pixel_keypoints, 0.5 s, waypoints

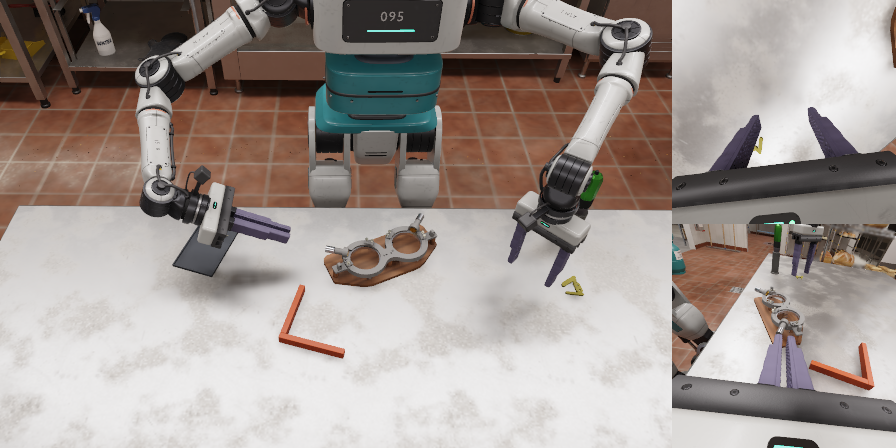R -109 20 1168, 91 28 30, -1 74 -67, 8. L 403 90 1161, 1 67 74, -71 -52 48, 76. Base. Camera 984, 0 -67 -74

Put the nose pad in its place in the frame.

R391489500447505502446523498 L760518507730548514751602500 B500500500
